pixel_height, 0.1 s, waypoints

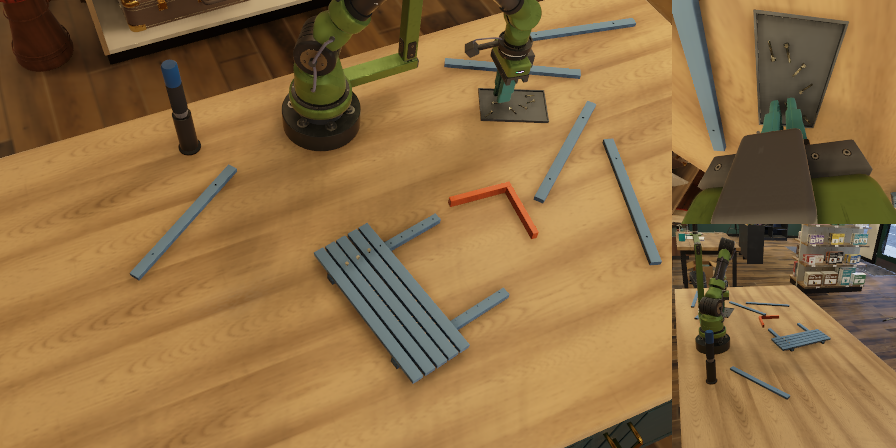R 360 1141 1151, 0 100 0, 22 0 -97, 11. Camera 1171, 0 82 57, 100 1 0

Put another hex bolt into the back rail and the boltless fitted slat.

R498097020500500500500
